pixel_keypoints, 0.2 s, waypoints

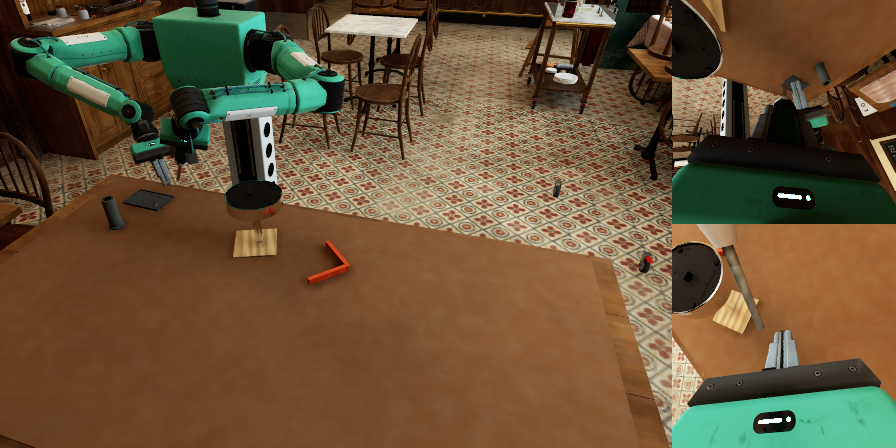R -492 -125 1279, 38 92 6, -79 36 -50, 2. L -403 -183 1156, -38 36 85, -92 -9 -37, 33. Base. Camera 864, 0 -81 -59

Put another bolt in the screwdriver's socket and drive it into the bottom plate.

R317376502335433501331434504 L350357499343393504351395494 B500500500
